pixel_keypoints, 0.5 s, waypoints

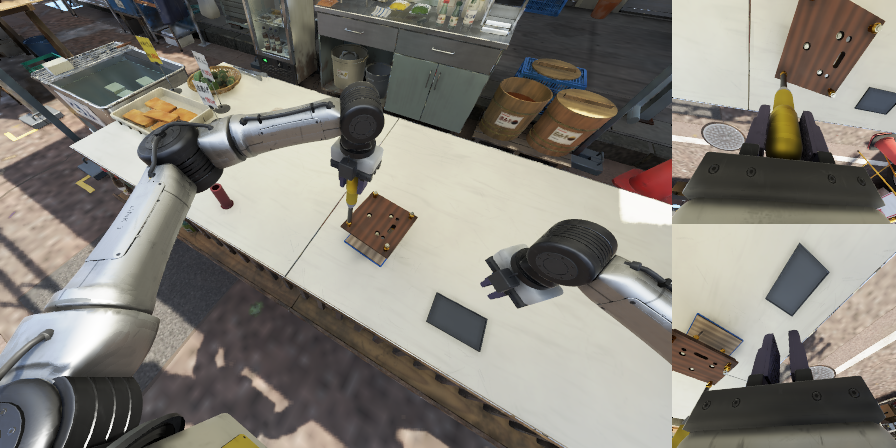R 331 132 464, 0 53 85, 26 82 -51, 15. L 42 -99 528, 0 51 86, 87 42 -25, 34. Base. Head 30 58. Camera 692, 0 -53 -85

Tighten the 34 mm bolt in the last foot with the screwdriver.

R702562499 L521379514520443520513438504
